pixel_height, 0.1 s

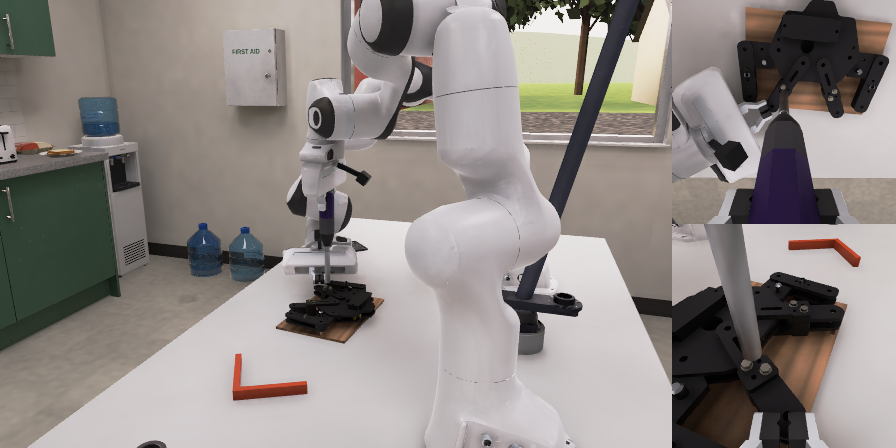R -47 497 1272, 0 37 -93, -100 0 0, 5. L -26 283 1223, -1 100 0, -34 0 -94, 34. Camera 545, 0 26 96, 100 1 0

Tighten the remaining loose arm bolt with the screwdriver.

R319279045500500500503 L328204258500500500490
